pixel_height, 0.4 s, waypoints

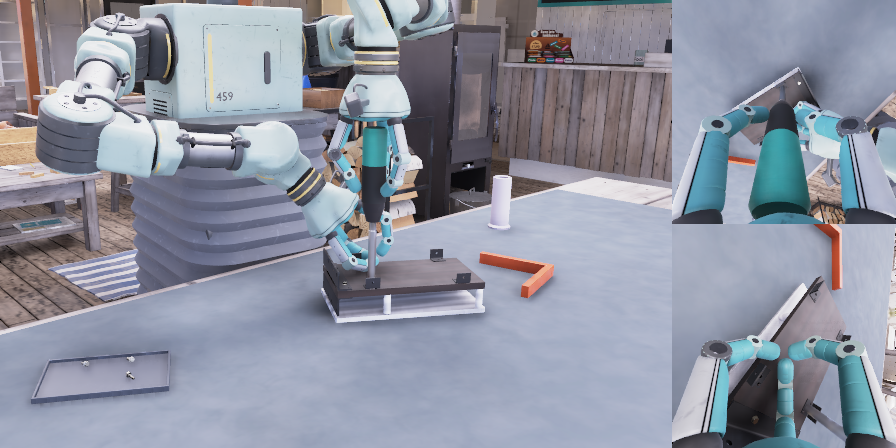R 70 334 1008, 69 72 3, 39 -34 -86, 11, tips 0 -14 133, 12 7 133, -10 8 132. L 53 189 913, 0 100 0, -99 0 -16, 33, tips 0 24 146, 25 -13 146, -18 -12 145. Base. Camera 389, 0 26 96, 100 -1 0

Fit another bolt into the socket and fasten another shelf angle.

R377263049502500500505i500499500m490498504 L373188192500500500503t500503501i499500501m495498502 B500500500
